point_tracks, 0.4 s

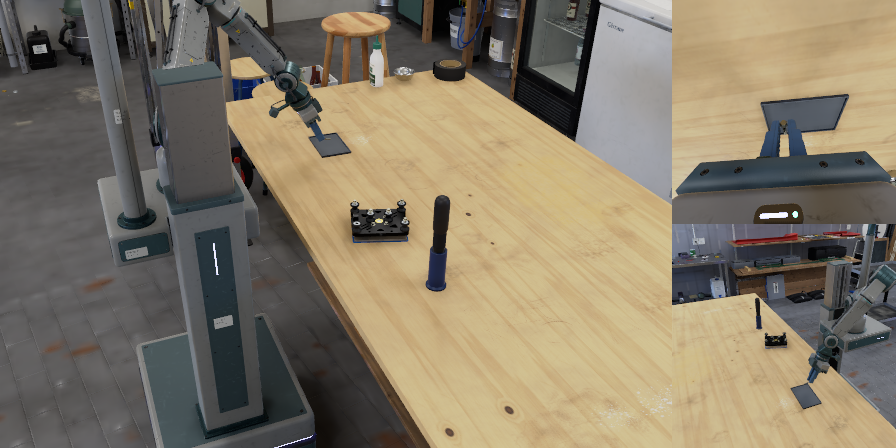R -51 -272 2188, 40 68 61, -32 -52 79, 11. Base. Camera 1006, -1 -84 -54
0: (301.8, 104.0, 2.115)
1: (319.9, 136.7, 2.176)
2: (316.9, 132.5, 2.200)
base: (0.000, 0.000, 0.000)

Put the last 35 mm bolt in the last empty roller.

0: (316.0, 103.1, 2.025)
1: (324.7, 140.5, 2.090)
2: (322.9, 137.4, 2.105)
